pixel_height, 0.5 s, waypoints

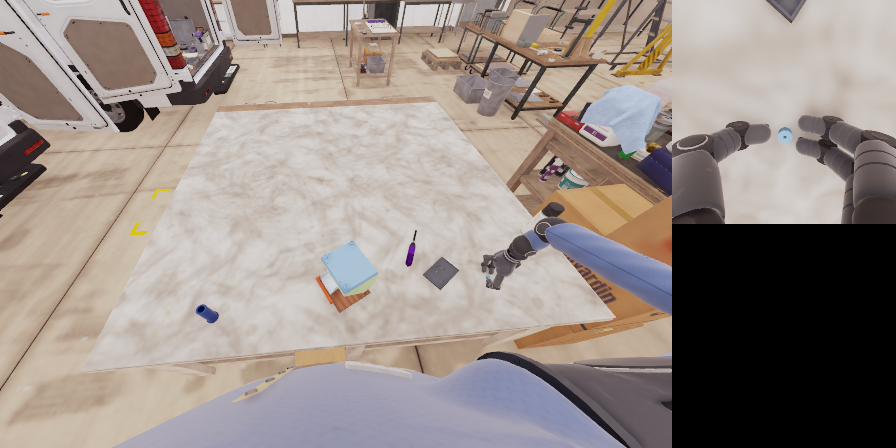R 680 949 444, 0 100 0, 30 0 95, 30, tips 0 -27 159, 15 25 160, -15 26 160. Base. Head -4 51. Camera 959, 0 78 62, 100 1 0

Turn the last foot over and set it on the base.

R485277003500500500499t500500500i500499500m500500500 B500500500
